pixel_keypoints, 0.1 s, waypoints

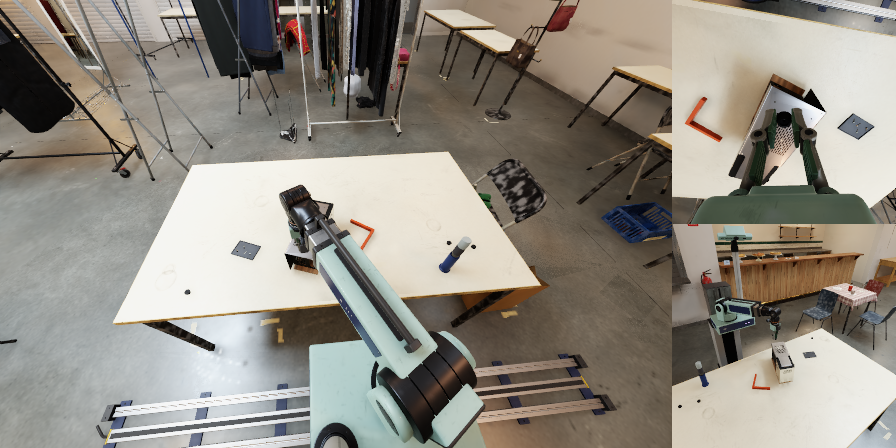R -113 77 799, 0 63 78, -96 20 -17, 19. Base. Camera 1658, 0 -63 -78

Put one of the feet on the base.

R468506529476536523468535530 B500500500
